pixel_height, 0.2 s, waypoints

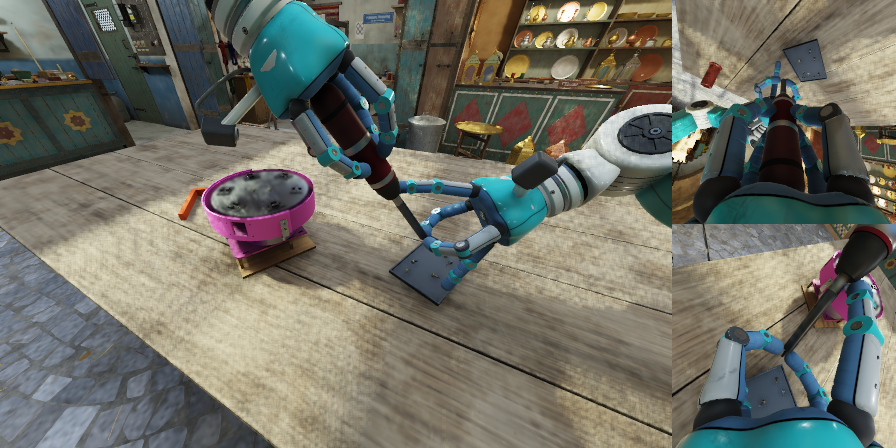R 114 194 223, -84 54 0, 11 18 98, 7, tips 0 -10 111, 82 0 119, 0 11 111, -84 0 118. L 31 81 228, 64 77 0, -68 58 45, 23, tips 0 18 122, 20 0 123, 0 -18 122, -16 0 123. Base. Head 7 37. Camera 317, 0 60 80, 100 0 0

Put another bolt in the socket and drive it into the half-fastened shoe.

R434239126500500499499t500500500i513500490m500500500r488500490 L359152238500501500485t502478486i463499472m509533476r528498482 B499500500 E499500
